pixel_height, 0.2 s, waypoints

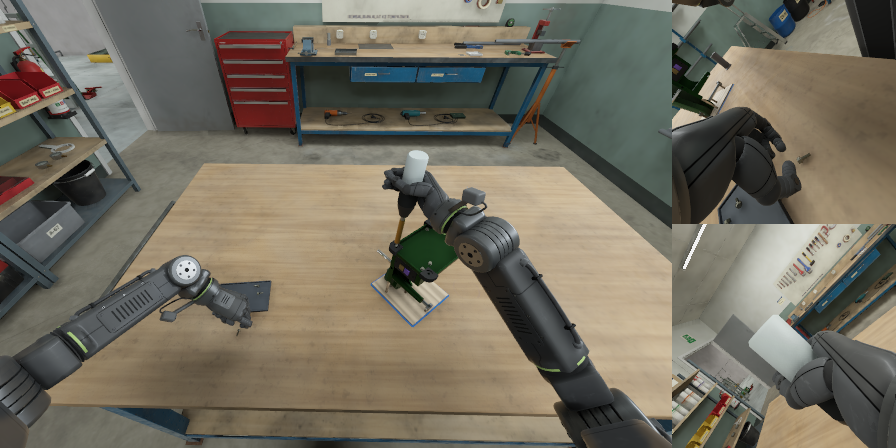R 100 285 423, -94 -3 34, 34 -3 94, 0, tips 15 42 99, 17 45 104, 4 36 100, -11 40 102, -25 63 92. L -247 647 304, 0 100 1, -98 0 22, 6, tips 15 -26 91, 15 -53 92, 6 -36 62, -8 -34 55, -18 -33 50. Base. Camera 670, 0 69 72, 100 0 0

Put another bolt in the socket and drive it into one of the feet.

R387177385500500499500t508525482i499473483m500499499r501499500l501502499 L237324023500500500501t500500500i501500500m500500499r500500500l500500500 B500500500
